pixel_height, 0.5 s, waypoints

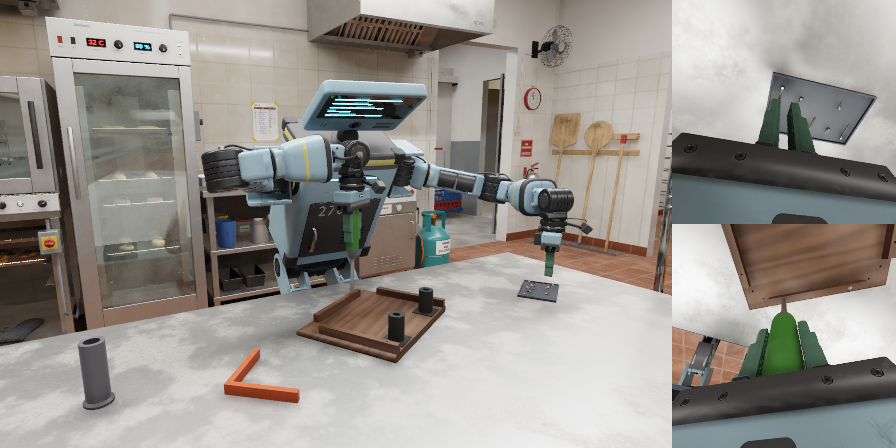R 39 234 1058, -1 100 -1, -49 -1 -87, 34. L 615 373 1179, -1 100 0, -50 0 -86, 11. Base. Camera 421, 0 19 98, 100 1 0

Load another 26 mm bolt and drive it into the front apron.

R352237182501500500490 L548270048500500500501 B500500500
